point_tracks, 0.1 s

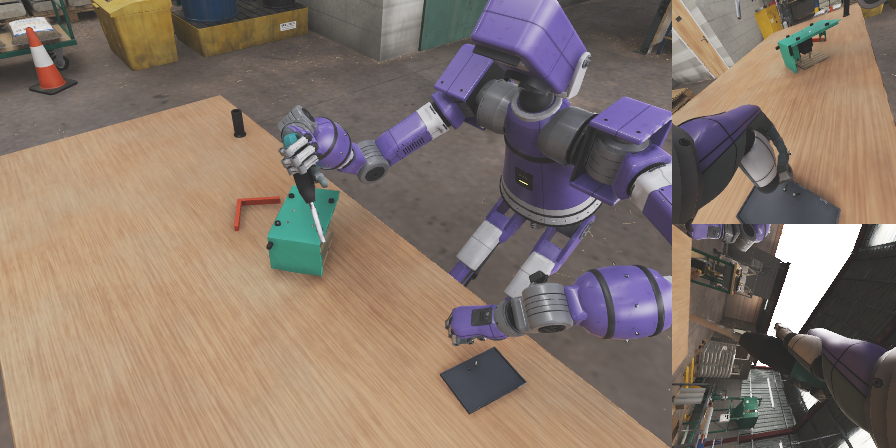R -101 -90 824, -50 64 -59, 75 -2 -66, 0, tips 65 96 78, 21 33 79, 5 30 72, -11 24 54. L 269 233 915, 8 62 78, 97 14 -22, 0, tips 18 -38 106, 19 -51 108, 7 -44 69, -10 -41 61. Base. Camera 845, 0 -76 -65
0: (315.1, 141.1, 0.894)
1: (277.6, 175.4, 0.830)
2: (284.7, 174.4, 0.817)
3: (0.065, 0.096, 0.078)
4: (0.021, 0.033, 0.079)
5: (0.005, 0.030, 0.072)
6: (-0.011, 0.024, 0.054)
10: (473.9, 308.3, 0.821)
11: (469.4, 336.2, 0.912)
12: (459.5, 334.3, 0.917)
13: (0.018, -0.038, 0.106)
14: (0.019, -0.051, 0.108)
15: (0.007, -0.044, 0.069)
16: (-0.010, -0.041, 0.061)
base: (0.000, 0.000, 0.000)

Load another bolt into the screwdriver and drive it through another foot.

0: (316.6, 142.5, 0.892)
1: (279.4, 176.9, 0.828)
2: (286.6, 175.8, 0.814)
3: (0.064, 0.095, 0.080)
4: (0.022, 0.032, 0.073)
5: (0.005, 0.031, 0.066)
6: (-0.011, 0.027, 0.051)
10: (471.7, 309.6, 0.814)
11: (463.8, 333.0, 0.913)
12: (454.0, 331.9, 0.915)
13: (0.018, -0.040, 0.105)
14: (0.020, -0.048, 0.107)
